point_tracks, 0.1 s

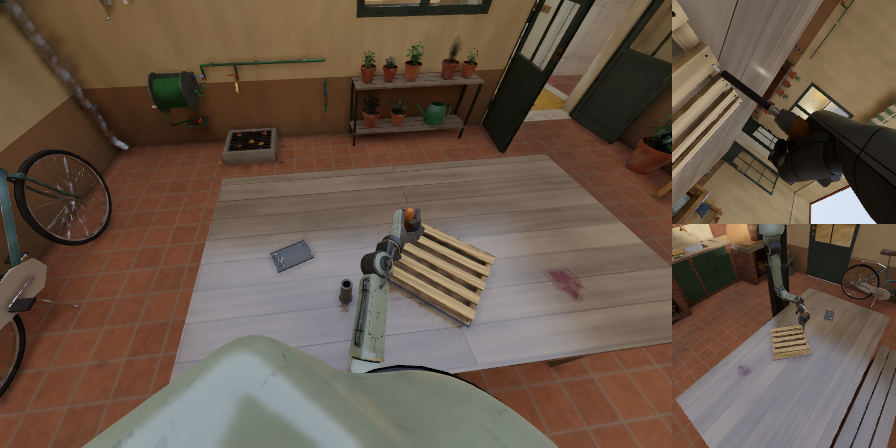R 300 -3 824, 97 -18 19, -26 -70 66, 0, tips 44 76 123, 27 49 77, 7 48 77, -13 45 71. Base. Head 50 50. Camera 845, 0 -64 -77
0: (393.0, 228.8, 0.801)
1: (428.4, 224.1, 0.817)
2: (425.3, 219.8, 0.830)
3: (0.044, 0.076, 0.123)
4: (0.027, 0.049, 0.077)
5: (0.007, 0.048, 0.077)
6: (-0.013, 0.045, 0.071)
base: (0.000, 0.000, 0.000)
head: (0.871, 0.872)

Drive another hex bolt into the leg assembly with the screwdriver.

0: (393.5, 228.7, 0.801)
1: (428.9, 224.1, 0.818)
2: (425.8, 219.9, 0.831)
3: (0.043, 0.078, 0.122)
4: (0.028, 0.056, 0.070)
5: (0.007, 0.053, 0.073)
6: (-0.014, 0.046, 0.069)
head: (0.868, 0.873)
